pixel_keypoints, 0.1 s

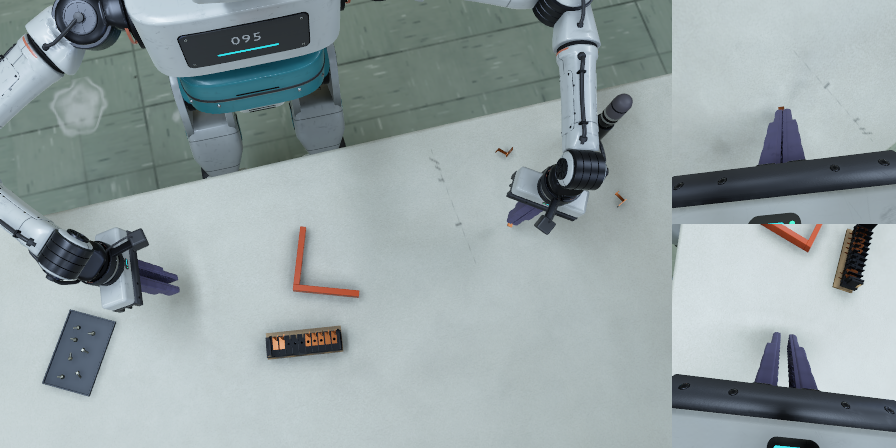R -306 111 1182, 36 25 90, 22 91 -35, 12. L 355 -14 1270, -14 28 95, -94 -34 -4, 0. Base. Camera 1278, 1 -28 -96

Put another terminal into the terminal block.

R304562500342580499347602495 L692471494652497490661501493 B500500500
